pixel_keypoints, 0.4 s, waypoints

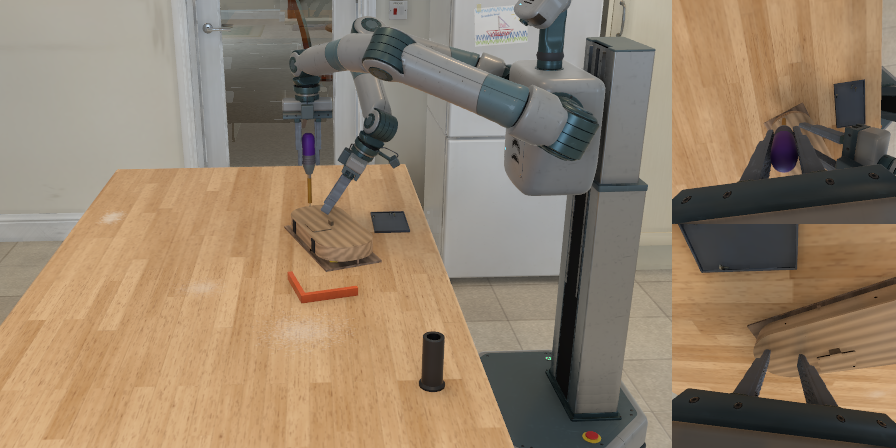R -20 -51 2135, -52 77 37, -13 36 -92, 50. L -73 -171 2143, 1 93 36, 100 -3 3, 34. Base. Camera 1562, -1 -93 -36

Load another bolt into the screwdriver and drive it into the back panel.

R515417500 L472339501481404501464405501 B500500500
